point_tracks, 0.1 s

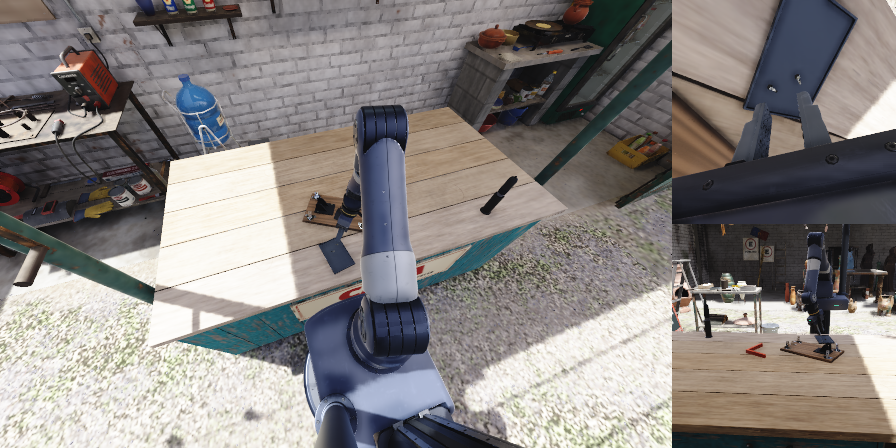R 15 48 907, -27 75 61, -30 53 -79, 28. Base. Camera 1604, 0 -57 -82
0: (347.6, 211.8, 0.835)
1: (340.3, 231.5, 0.926)
2: (336.8, 238.4, 0.888)
base: (0.000, 0.000, 0.000)

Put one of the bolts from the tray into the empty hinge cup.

0: (349.0, 210.5, 0.841)
1: (341.8, 231.3, 0.930)
2: (336.3, 237.7, 0.884)
